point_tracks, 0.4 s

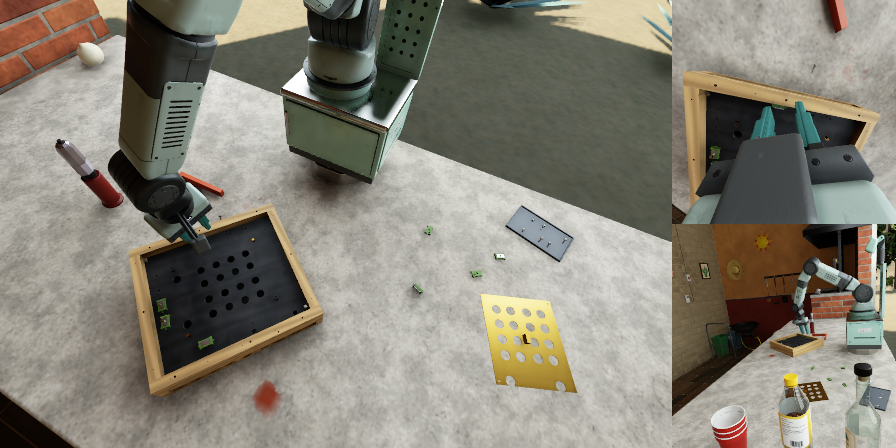R -292 12 630, -14 34 93, 64 -68 34, 32. Camera 644, 6 -54 -84
0: (174.0, 206.4, 0.519)
1: (184.4, 237.7, 0.621)
2: (204.5, 220.4, 0.639)

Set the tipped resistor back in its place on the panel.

0: (179.4, 225.5, 0.514)
1: (181.5, 241.8, 0.620)
2: (207.0, 231.8, 0.635)
